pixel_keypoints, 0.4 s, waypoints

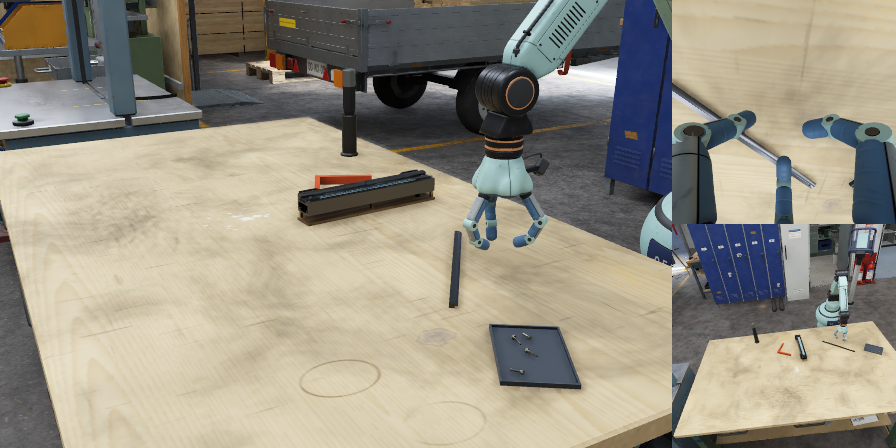R 267 32 1189, 3 94 33, 6 33 -94, 55, tips 0 -44 145, 26 15 133, -28 16 135. Base. Camera 489, -1 -94 -34

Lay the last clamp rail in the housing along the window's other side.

R659423498660521487652536510t500517488i494496499m509496498 B500500500
